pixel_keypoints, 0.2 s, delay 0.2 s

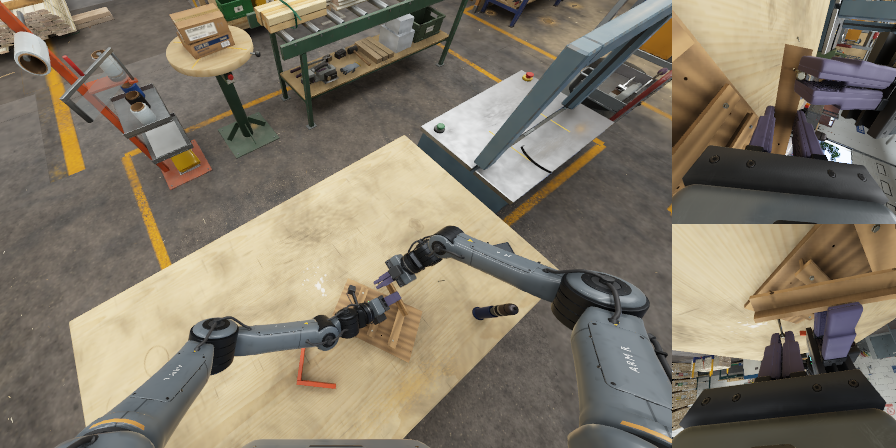R 152 210 789, -63 59 50, 44 81 -39, 6. L 204 263 794, 82 -18 54, 37 -56 -74, 28. Base. Head 0 64. Camera 928, 0 -44 -90

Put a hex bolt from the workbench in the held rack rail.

R571561508542583504545589510 L531629500558608513554610487 E501500
